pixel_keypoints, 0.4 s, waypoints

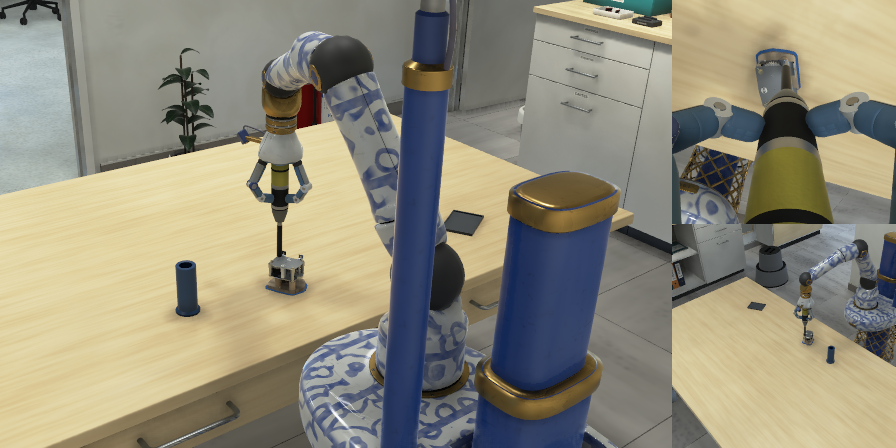R -111 -47 1704, -4 90 44, 87 -18 45, 29, tips 0 -22 131, 23 10 131, -17 11 131. Base. Camera 884, 3 -90 -43

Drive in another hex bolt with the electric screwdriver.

R444387503437473505452468501t500515491i479490487m519488486 B500500500
